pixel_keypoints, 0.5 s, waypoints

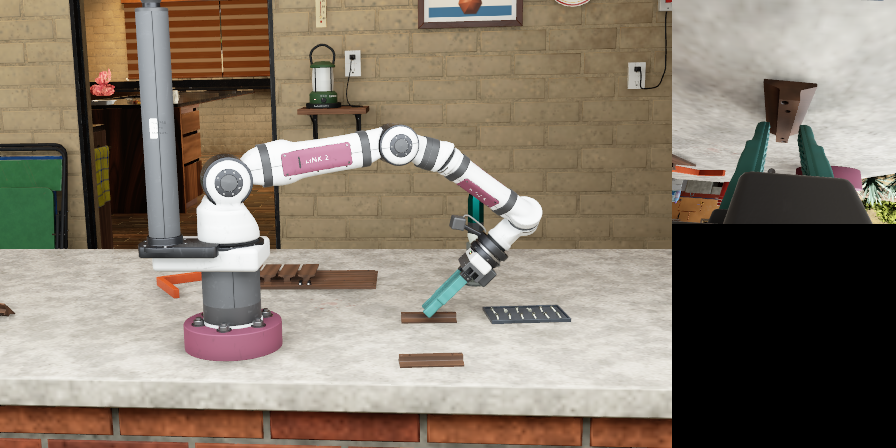R 176 157 1670, -69 71 16, -4 18 -98, 26. Camera 487, -2 -98 -18

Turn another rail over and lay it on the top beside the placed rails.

R637558500591621495593627505
